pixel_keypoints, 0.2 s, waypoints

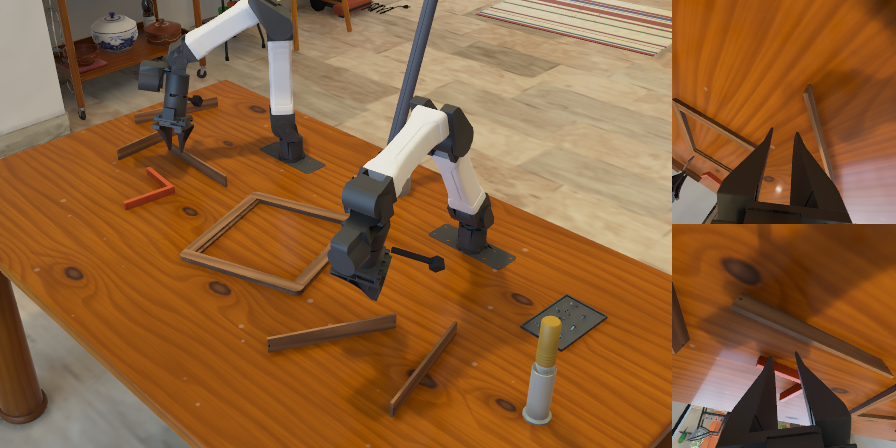R -413 -199 2139, -15 95 27, 98 18 -8, 28. L 77 125 1570, -16 59 79, -28 74 -61, 28. Camera 1026, -2 -84 -54

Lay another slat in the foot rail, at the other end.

R347316493337383494355385499 L542540499534619491536590494
